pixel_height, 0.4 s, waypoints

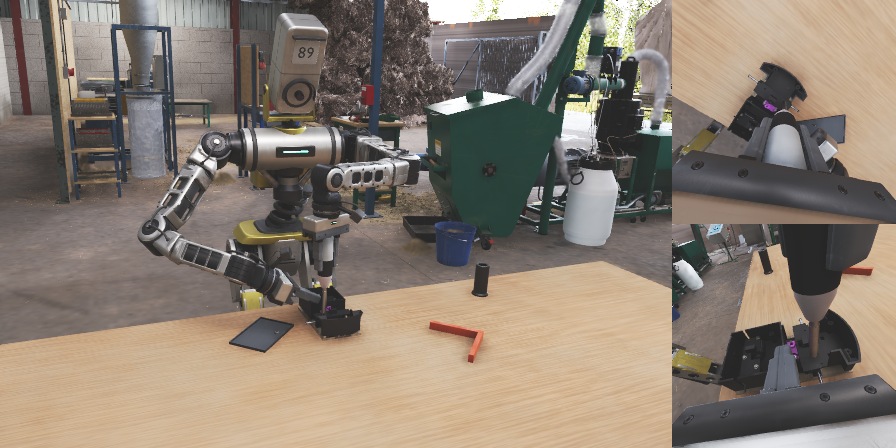R -36 573 1301, 83 46 32, 36 -1 -93, 0. L -11 467 1266, 0 100 0, -70 0 -71, 36. Base. Camera 643, 1 28 96, 100 -3 0

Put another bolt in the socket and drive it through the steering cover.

R313300060500500502501 L324265167500500500490 B500500500
